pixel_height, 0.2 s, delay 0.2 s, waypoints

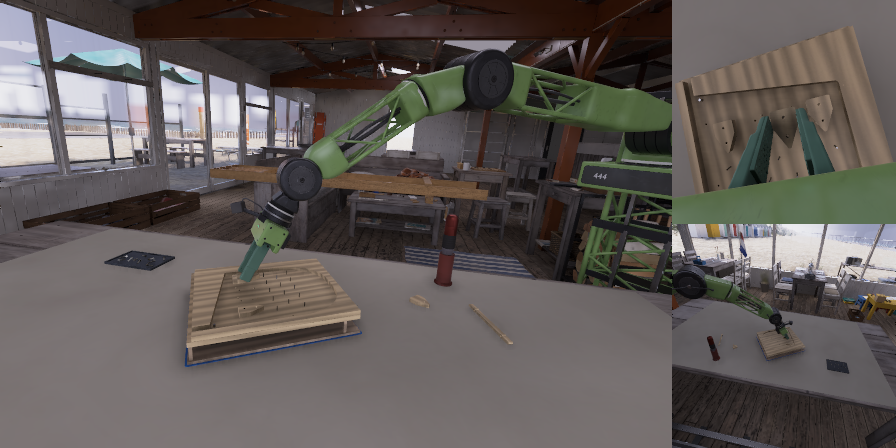R -184 307 657, -46 87 -18, -34 1 94, 31. Base. Camera 379, 1 26 96, 100 -5 0

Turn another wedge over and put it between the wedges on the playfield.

R240279065501498503470 B500500500
